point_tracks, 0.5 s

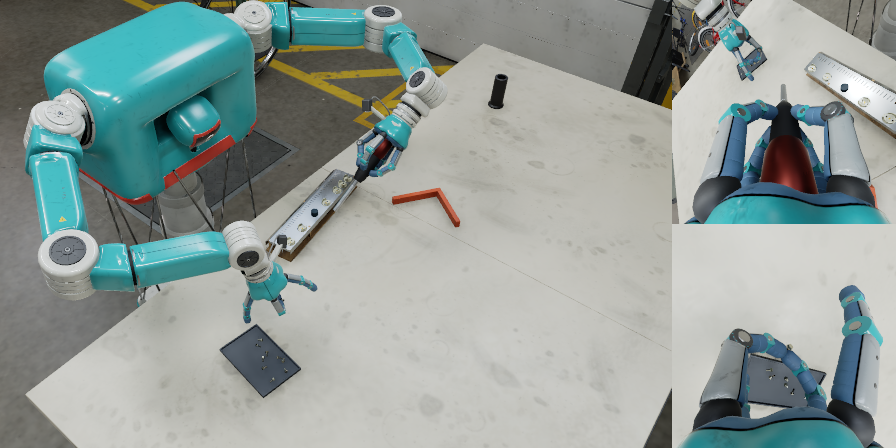R -116 165 1301, 25 59 77, 35 68 -64, 0, tips 0 -6 109, 75 0 122, 0 6 109, -76 0 122. L 68 -122 1367, -60 79 9, -72 -58 38, 22, tips 0 19 121, 18 0 120, 0 -17 120, -18 0 121. Base. Camera 1091, 0 -71 -70
0: (259.5, 271.8, 1.209)
1: (278.0, 298.7, 1.307)
2: (280.8, 306.0, 1.294)
3: (0.000, -0.006, 0.109)
4: (0.075, 0.000, 0.122)
5: (0.000, 0.006, 0.109)
6: (-0.076, 0.000, 0.122)
10: (399.4, 122.7, 1.356)
11: (358.9, 161.8, 1.375)
12: (373.2, 172.4, 1.359)
13: (0.000, 0.019, 0.121)
14: (0.018, 0.000, 0.120)
15: (0.000, -0.017, 0.120)
16: (-0.018, 0.000, 0.121)
base: (0.000, 0.000, 0.000)

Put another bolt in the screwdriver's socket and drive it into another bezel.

0: (270.4, 239.4, 1.267)
1: (298.4, 259.4, 1.366)
2: (302.0, 265.7, 1.354)
3: (0.000, 0.000, 0.105)
4: (0.076, 0.000, 0.122)
5: (0.000, -0.004, 0.101)
10: (400.2, 122.0, 1.356)
11: (362.2, 162.9, 1.372)
12: (371.4, 169.8, 1.361)
13: (0.000, -0.001, 0.108)
14: (-0.012, 0.003, 0.099)
15: (0.001, 0.011, 0.101)
16: (0.011, 0.002, 0.102)
